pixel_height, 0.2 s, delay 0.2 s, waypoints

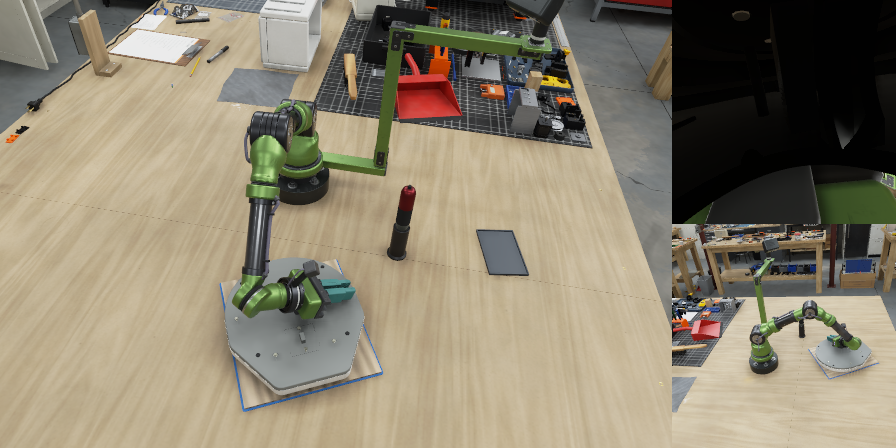R 58 831 644, 83 38 42, -45 0 89, 12. Camera 896, 3 70 71, 100 -5 0

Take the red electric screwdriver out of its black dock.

R345288069499500501499
